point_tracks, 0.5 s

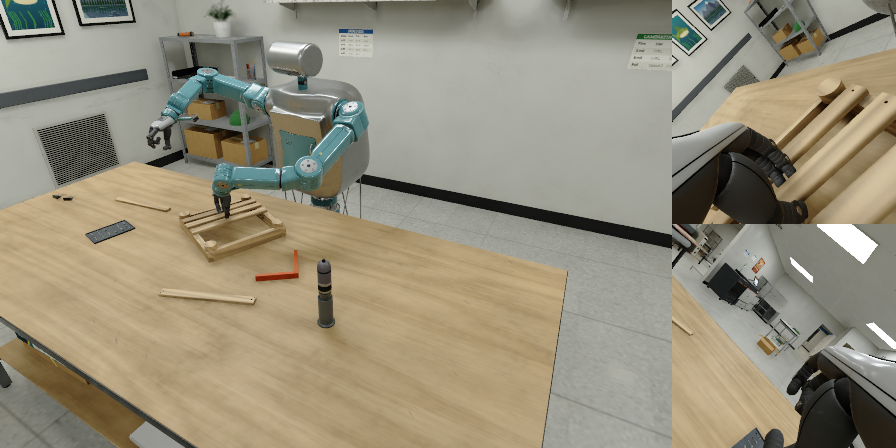R -670 -278 1541, -12 99 9, -30 5 -95, 27, tips 16 17 106, 17 76 108, 7 43 74. L -419 -40 1533, -1 85 52, 57 43 -70, 25, tips 15 -27 124, 24 -67 125, 6 -67 125. Base. Camera 761, -2 -87 -49
0: (160.4, 117.5, 1.530)
1: (162.3, 150.3, 1.564)
2: (153.3, 148.8, 1.519)
3: (0.016, 0.017, 0.106)
4: (0.017, 0.076, 0.108)
5: (0.007, 0.043, 0.074)
10: (219.1, 183.7, 1.470)
11: (225.9, 215.0, 1.517)
12: (221.3, 210.0, 1.549)
13: (0.015, -0.027, 0.124)
14: (0.024, -0.067, 0.125)
15: (0.006, -0.067, 0.125)
base: (0.000, 0.000, 0.000)

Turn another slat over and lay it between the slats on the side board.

0: (160.4, 117.5, 1.530)
1: (162.3, 150.3, 1.564)
2: (153.4, 148.8, 1.519)
10: (219.3, 184.4, 1.471)
11: (225.3, 214.8, 1.523)
12: (222.2, 211.5, 1.545)
13: (0.016, -0.035, 0.123)
14: (0.024, -0.064, 0.124)
15: (0.007, -0.063, 0.124)
